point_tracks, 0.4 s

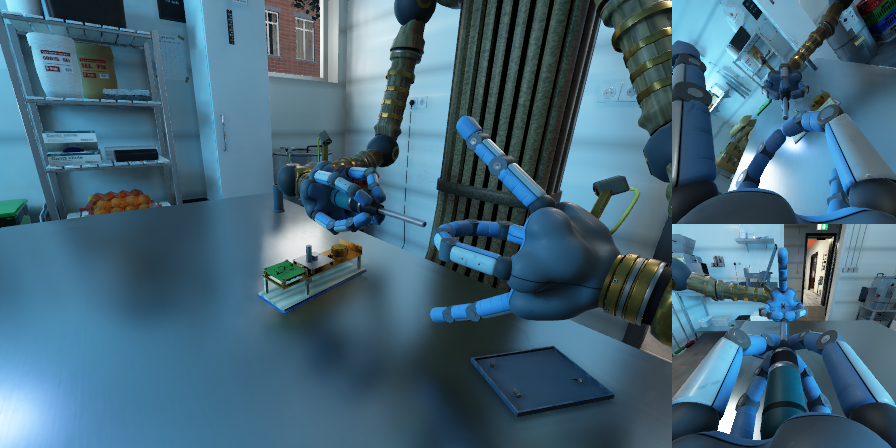R 60 -31 546, 59 27 -76, -58 79 -17, 24, tips 0 -21 178, 20 1 178, -2 23 178, -23 -1 178. L 152 7 427, -59 -26 76, 80 -17 57, 0, tips 0 9 163, 136 0 166, 0 -10 163, -134 0 167. Base. Camera 345, 1 -95 -32
0: (330.1, 192.0, 0.638)
1: (376.2, 195.4, 0.549)
2: (361.9, 215.1, 0.542)
3: (0.000, -0.021, 0.178)
4: (0.020, 0.001, 0.178)
5: (-0.002, 0.023, 0.178)
6: (-0.023, -0.001, 0.178)
10: (540.8, 258.1, 0.336)
11: (449.5, 226.4, 0.433)
12: (440.8, 229.0, 0.421)
13: (0.000, 0.009, 0.163)
14: (0.136, 0.000, 0.166)
15: (0.000, -0.010, 0.163)
16: (-0.134, 0.000, 0.167)
base: (0.000, 0.000, 0.000)

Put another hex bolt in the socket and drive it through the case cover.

0: (330.1, 191.6, 0.637)
1: (373.8, 198.4, 0.548)
2: (364.3, 211.5, 0.543)
3: (0.002, 0.007, 0.160)
4: (-0.018, 0.001, 0.148)
5: (0.000, -0.016, 0.149)
6: (0.015, 0.000, 0.150)
10: (515.9, 254.3, 0.356)
11: (434.0, 224.8, 0.453)
12: (425.3, 227.3, 0.441)
13: (0.000, -0.001, 0.155)
14: (0.131, 0.000, 0.169)
15: (0.000, 0.006, 0.150)
16: (-0.125, 0.000, 0.172)
